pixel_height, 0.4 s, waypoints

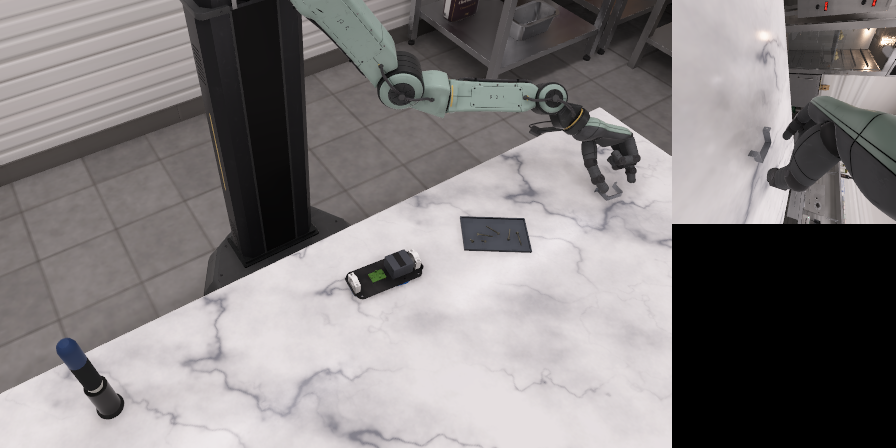R 661 951 937, 32 61 -72, 92 -2 39, 37, tips 19 17 148, 20 95 150, 8 52 90, -13 49 79. Camera 996, 0 76 65, 100 0 0

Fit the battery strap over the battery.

R611188017500500500501t500500500i500500500m500500500r500500500
